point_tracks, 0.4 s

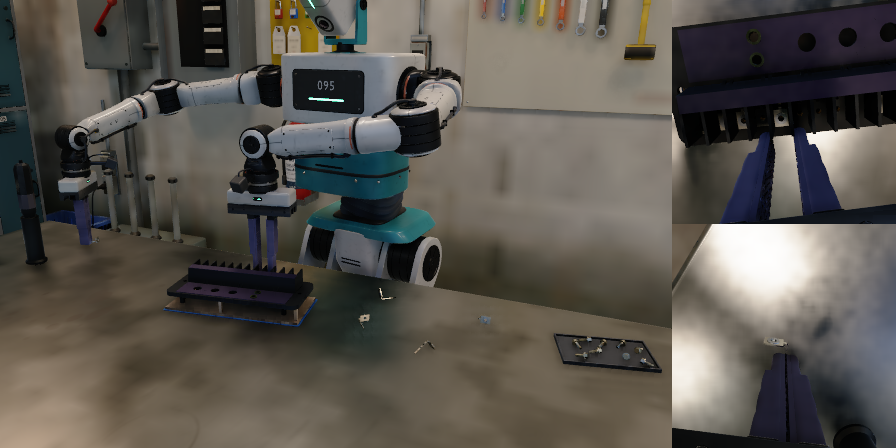R -638 39 1479, 0 96 29, 5 29 -96, 0. L -146 89 1188, 0 95 30, -97 -6 22, 20. Base. Camera 495, 0 -96 -29
0: (78.8, 192.5, 1.444)
1: (86.4, 237.0, 1.488)
2: (83.5, 239.4, 1.469)
10: (261.5, 210.3, 1.152)
11: (254.8, 265.8, 1.192)
12: (273.1, 267.3, 1.184)
base: (0.000, 0.000, 0.000)

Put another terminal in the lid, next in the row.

0: (90.3, 188.7, 1.418)
1: (102.9, 234.9, 1.453)
2: (99.6, 236.8, 1.433)
10: (261.5, 210.3, 1.152)
11: (254.8, 265.7, 1.192)
12: (273.1, 267.3, 1.184)
